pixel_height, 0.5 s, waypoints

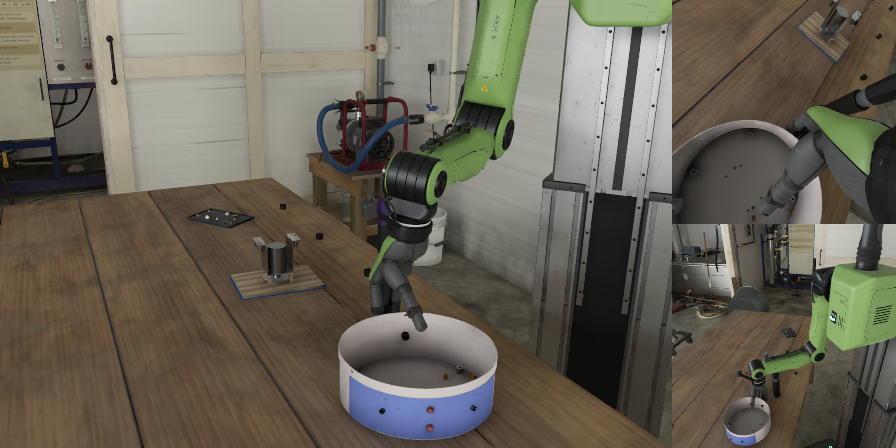R 91 439 870, 19 86 -47, -38 50 77, 96, tips 15 -12 123, 21 106 124, 4 106 125, -13 108 122. Base. Camera 508, 0 31 95, 100 1 0

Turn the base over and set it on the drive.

R411323070496523499500t500500500i500500500m500500500r500498500 B500500500
